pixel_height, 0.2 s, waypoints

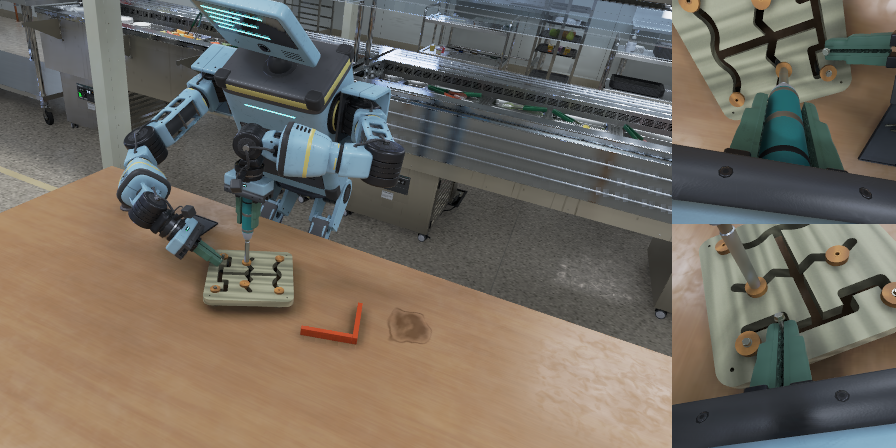R -222 784 1128, 82 57 -8, -9 0 -100, 3. L -149 670 1145, 0 100 -1, -90 0 43, 30. Base. Camera 838, 5 50 87, 99 -11 0

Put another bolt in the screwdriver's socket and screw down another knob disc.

R216260051500500501497 L247221164500500500471 B500500500
